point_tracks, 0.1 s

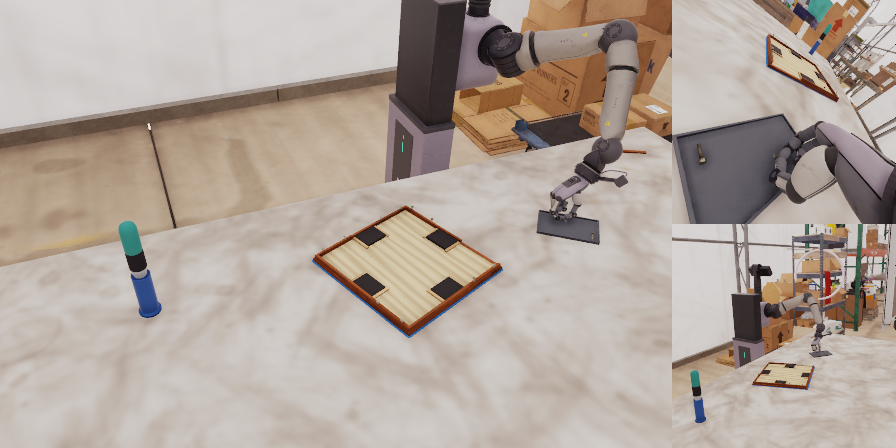R 580 -9 1493, 4 91 41, -99 8 -9, 0, tips 15 34 89, 16 45 91, 6 37 56, -9 35 49. Base. Camera 914, 0 -79 -61
0: (568.1, 174.9, 1.444)
1: (566.1, 219.1, 1.494)
2: (558.6, 219.7, 1.492)
3: (0.015, 0.034, 0.089)
4: (0.016, 0.045, 0.091)
5: (0.006, 0.037, 0.056)
6: (-0.009, 0.035, 0.049)
base: (0.000, 0.000, 0.000)

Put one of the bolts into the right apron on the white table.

0: (568.6, 173.7, 1.442)
1: (566.5, 218.1, 1.492)
2: (559.0, 218.7, 1.490)
3: (0.015, 0.039, 0.086)
4: (0.017, 0.040, 0.088)
5: (0.006, 0.037, 0.054)
6: (-0.009, 0.035, 0.048)
